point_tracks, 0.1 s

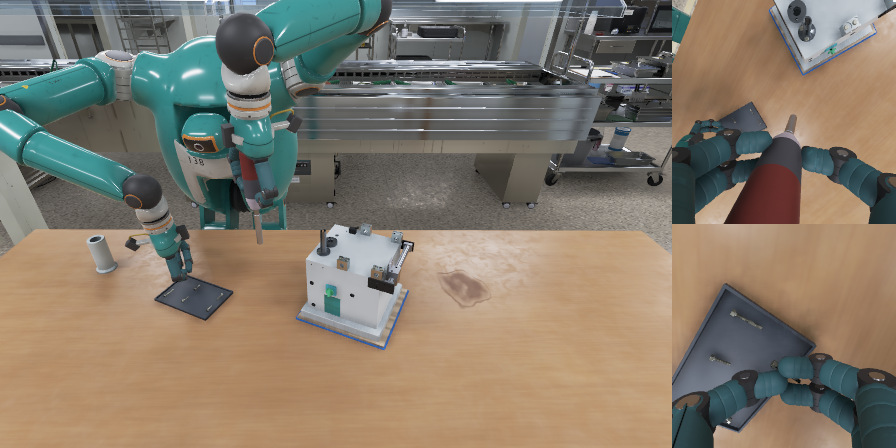R -357 119 883, 11 78 62, -26 -58 77, 0, tips 0 -6 129, 12 4 130, -12 4 130. L -133 -46 618, -8 77 64, 54 57 -62, 21, tips 0 20 129, 12 -17 131, -12 -20 130. Base. Camera 607, 0 -84 -54
0: (164.2, 234.8, 0.808)
1: (184.0, 276.0, 0.875)
2: (184.5, 270.3, 0.890)
3: (0.000, -0.006, 0.129)
4: (0.012, 0.004, 0.130)
5: (-0.012, 0.004, 0.130)
10: (250.2, 128.3, 0.541)
11: (259.9, 202.2, 0.605)
12: (249.8, 189.0, 0.631)
13: (0.000, 0.020, 0.129)
14: (0.012, -0.017, 0.131)
15: (-0.012, -0.020, 0.130)
base: (0.000, 0.000, 0.000)

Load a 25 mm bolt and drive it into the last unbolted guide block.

0: (164.2, 234.8, 0.808)
1: (184.0, 276.0, 0.875)
2: (184.5, 270.2, 0.891)
3: (0.000, -0.005, 0.128)
4: (0.012, 0.004, 0.129)
10: (250.1, 127.9, 0.541)
11: (257.9, 199.3, 0.609)
12: (251.6, 191.1, 0.626)
13: (0.000, 0.007, 0.121)
14: (0.012, -0.006, 0.124)
15: (-0.012, -0.011, 0.125)
